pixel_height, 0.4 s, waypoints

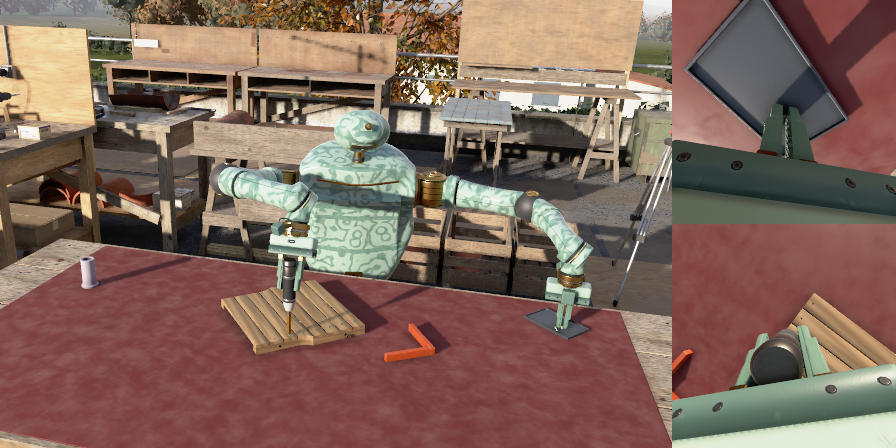R -95 657 1411, -9 92 -37, -97 0 24, 32. L 646 810 1545, 0 100 0, 95 0 -31, 6. Base. Camera 826, 1 33 94, 100 -3 0

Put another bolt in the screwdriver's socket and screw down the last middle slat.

R288286165501500500468 L564322016500500500514 B500500500
